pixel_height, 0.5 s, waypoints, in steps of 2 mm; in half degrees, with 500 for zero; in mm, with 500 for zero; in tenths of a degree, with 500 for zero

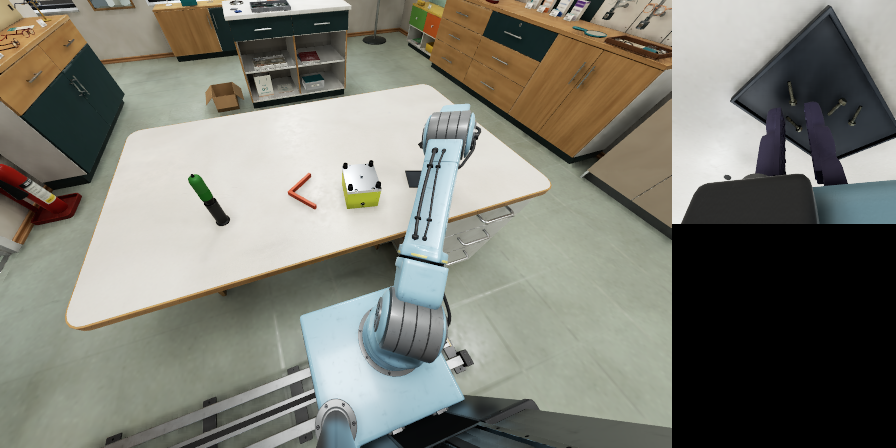R 406 620 704, -2 100 1, -50 0 -86, 17. Base. Camera 1407, 0 81 58, 100 0 0

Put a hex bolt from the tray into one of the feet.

R433173388500498500500
